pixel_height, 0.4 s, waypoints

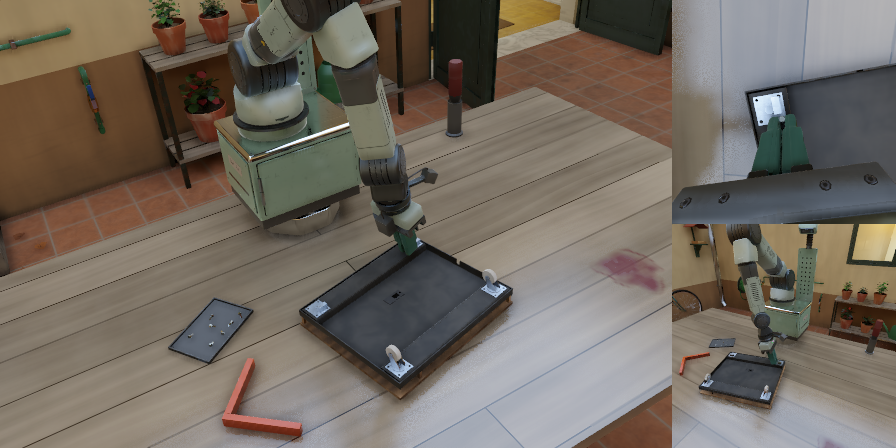R 74 810 1033, 19 97 17, 68 0 -74, 6. Camera 869, -5 58 81, 100 9 0

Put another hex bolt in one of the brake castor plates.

R407245057500500500494
